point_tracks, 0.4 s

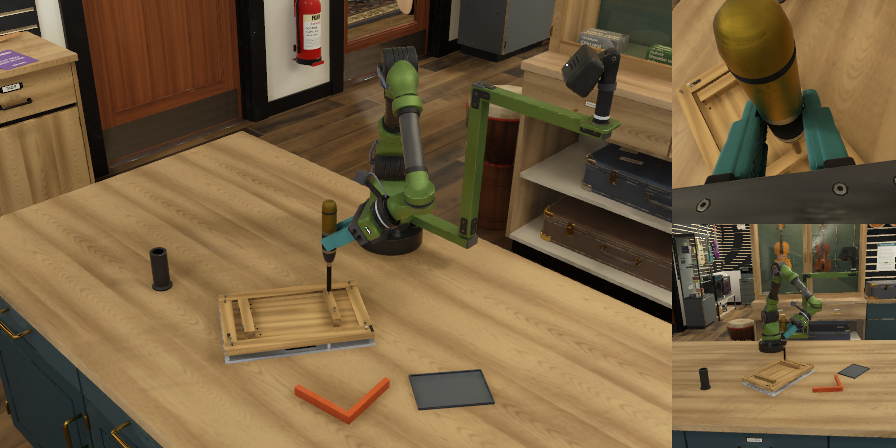R -9 30 1662, -79 38 47, 27 -49 83, 31. Camera 1051, 0 -87 -50
0: (377.7, 215.3, 1.605)
1: (327.3, 243.4, 1.641)
2: (333.9, 231.2, 1.683)

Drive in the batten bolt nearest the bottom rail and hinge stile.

0: (378.0, 217.9, 1.608)
1: (329.8, 242.3, 1.657)
2: (332.4, 237.4, 1.674)
